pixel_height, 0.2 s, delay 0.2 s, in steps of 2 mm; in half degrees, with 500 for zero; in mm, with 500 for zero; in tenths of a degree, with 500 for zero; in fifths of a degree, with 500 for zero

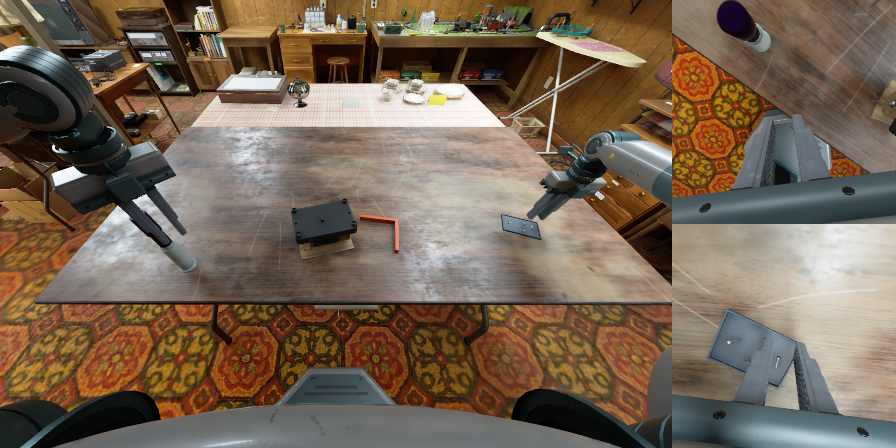R 678 560 507, 0 100 3, 100 0 -6, 26. L -331 355 275, -1 100 0, 71 0 70, 22. Base. Head 0 50. Camera 1364, 0 77 64, 100 0 0

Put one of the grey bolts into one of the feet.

R533219393500505500484 L170231504 B500500500 E500500
